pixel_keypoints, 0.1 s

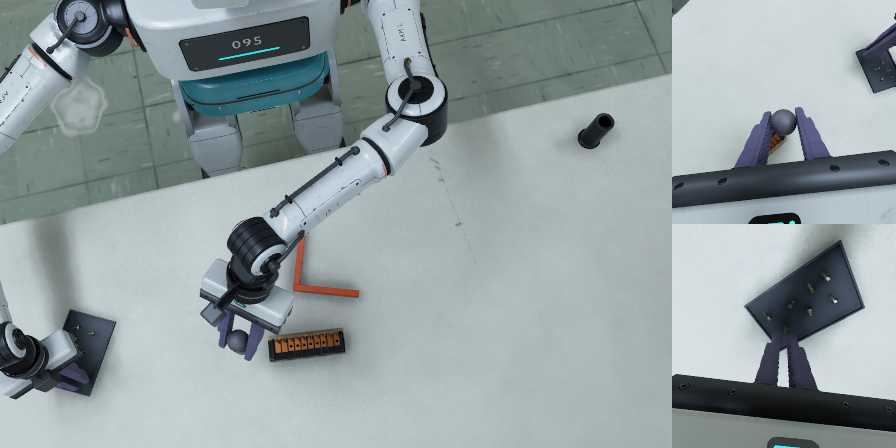R -488 294 1209, 9 41 91, 82 -54 16, 12. L -158 194 1034, -21 64 74, -90 -42 11, 35. Base. Camera 1278, 1 -28 -96

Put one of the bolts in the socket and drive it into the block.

R212710506235737506250722506 L410616499390669499414687500 B500500500
